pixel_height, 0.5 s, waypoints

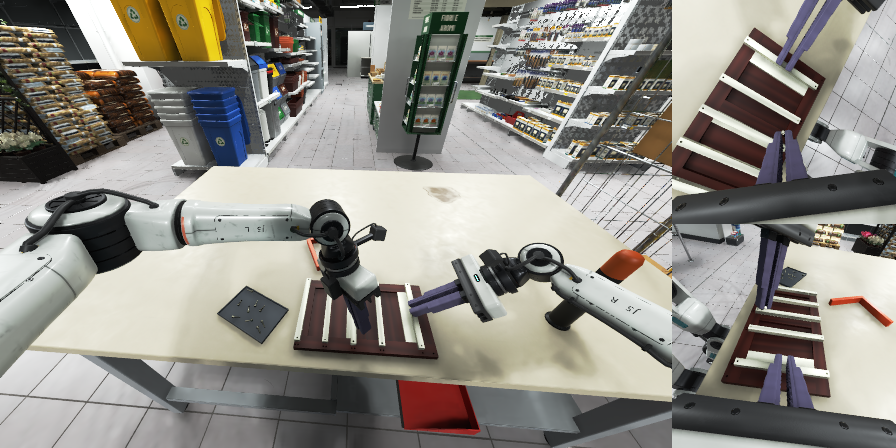R 190 487 301, -75 66 5, 6 0 100, 9. L 57 466 249, 27 95 -15, 54 -28 -80, 6. Base. Head 4 38. Camera 525, 0 61 79, 100 0 0

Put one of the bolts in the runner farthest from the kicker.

R414308034499500499501 L401331063529526481494 B500500500 E503500
